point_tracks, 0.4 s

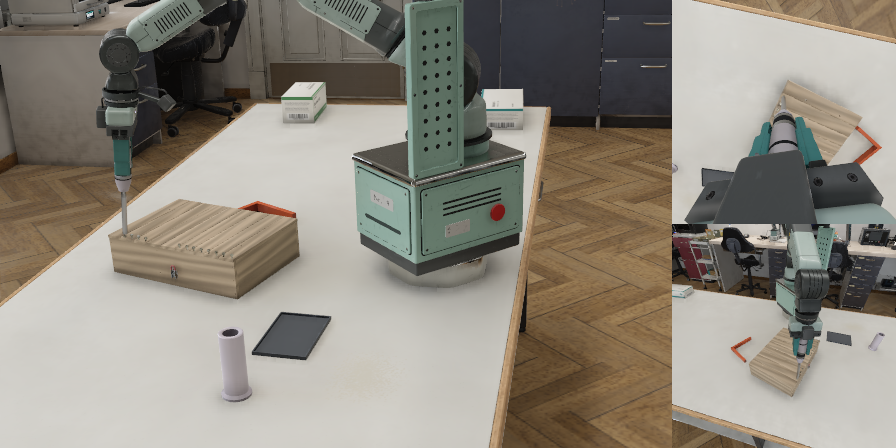R -411 -113 1804, -6 92 39, -10 -39 91, 32. Camera 772, -5 -93 -37
0: (120.6, 104.1, 1.758)
1: (121.1, 168.9, 1.780)
2: (124.0, 159.9, 1.828)

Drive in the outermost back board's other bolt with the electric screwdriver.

0: (121.9, 113.1, 1.764)
1: (123.3, 174.6, 1.802)
2: (124.3, 171.1, 1.820)
